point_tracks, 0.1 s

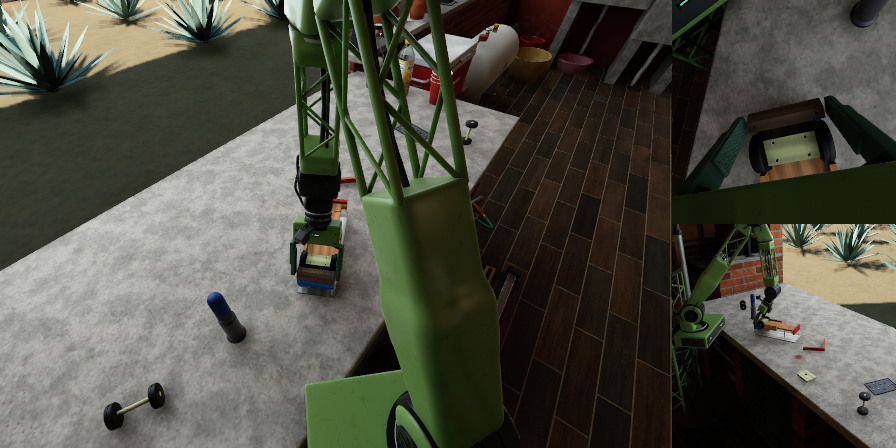R -52 122 760, -6 93 36, -99 -11 10, 104. Base. Head -8 48. Camera 739, 0 -67 -74
0: (316.8, 227.5, 0.717)
1: (338.8, 273.9, 0.754)
2: (291.1, 267.9, 0.767)
base: (0.000, 0.000, 0.000)
head: (-0.138, 0.838)

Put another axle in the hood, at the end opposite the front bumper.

0: (316.4, 221.3, 0.700)
1: (338.9, 269.1, 0.738)
2: (290.2, 263.0, 0.750)
head: (-0.136, 0.838)
